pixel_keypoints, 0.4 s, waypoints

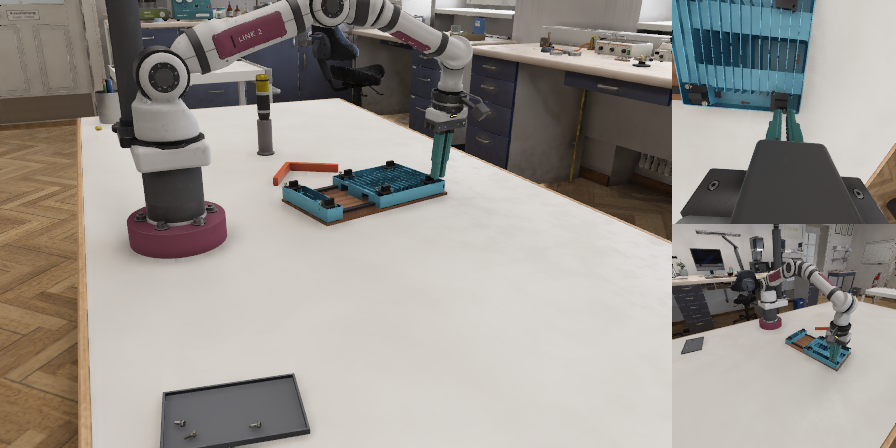R 216 -110 1247, -5 89 46, 82 -22 53, 6. Camera 1186, 0 -93 -38

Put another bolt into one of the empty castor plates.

R608342501597425502604422500
